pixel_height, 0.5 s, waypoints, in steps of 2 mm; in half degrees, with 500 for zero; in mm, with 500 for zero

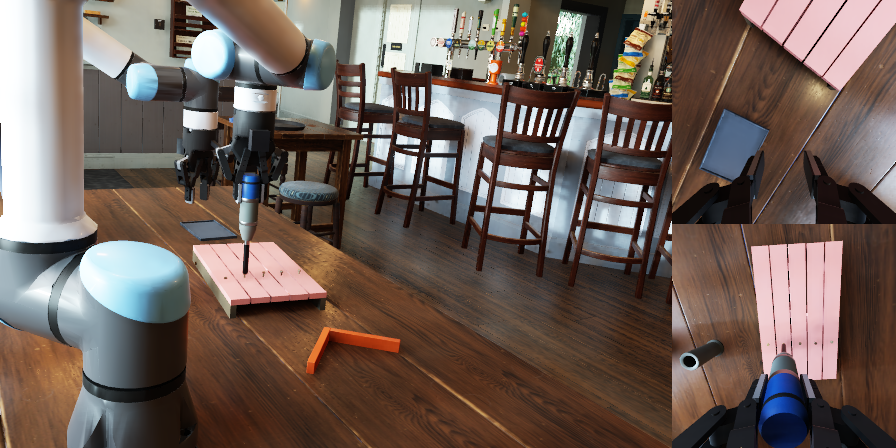R -135 269 1155, 0 100 0, 93 0 36, 35. L -289 350 1434, 0 100 0, -49 0 -87, 43. Camera 1239, 3 27 96, 100 -10 0

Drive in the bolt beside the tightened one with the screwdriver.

R249192482500501500465 L196191445500500500500
